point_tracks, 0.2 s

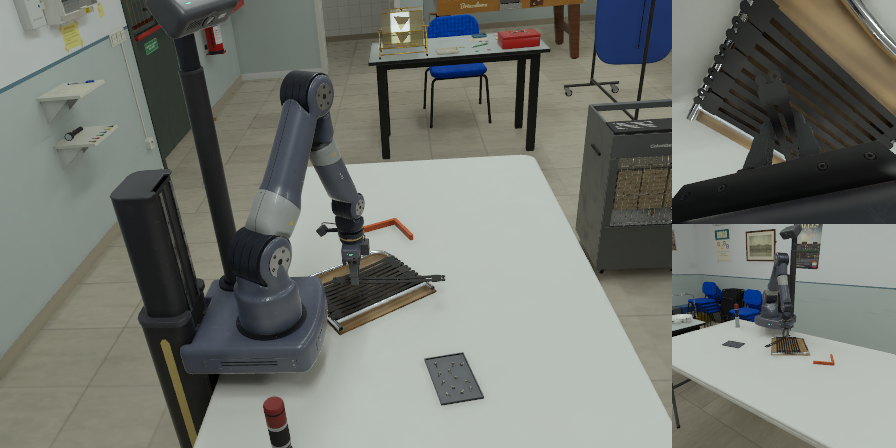R 53 145 1632, 10 87 48, 11 -48 87, 27. Base. Camera 986, -10 -87 -48
0: (350.6, 238.2, 1.575)
1: (353.7, 280.9, 1.611)
2: (355.1, 271.2, 1.652)
base: (0.000, 0.000, 0.000)

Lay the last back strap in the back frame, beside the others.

0: (335.5, 234.1, 1.600)
1: (340.6, 275.5, 1.639)
2: (339.1, 267.4, 1.675)
